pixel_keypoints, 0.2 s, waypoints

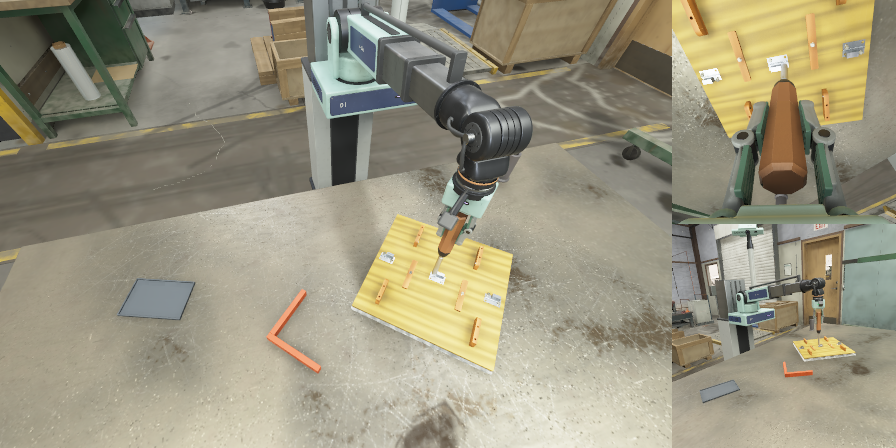R 234 17 612, 2 65 76, -81 -43 39, 27. Base. Camera 670, -1 -64 -77

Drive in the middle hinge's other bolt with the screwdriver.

R633449506621518511607508499
